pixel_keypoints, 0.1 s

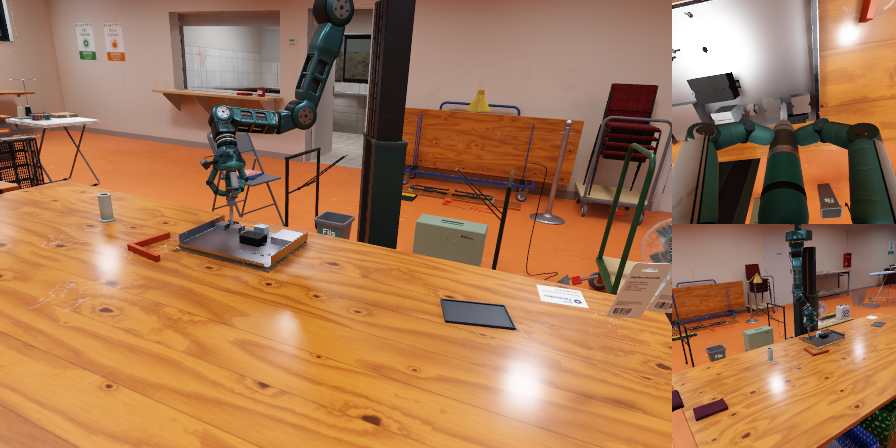R -325 -82 1292, -3 94 35, -47 -32 82, 24, tips 0 -21 134, 18 10 134, -17 10 133. Base. Camera 494, 5 -94 -34

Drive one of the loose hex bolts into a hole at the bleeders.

R393402500396461505394457495t501513491i487486488m512494492 B500500500
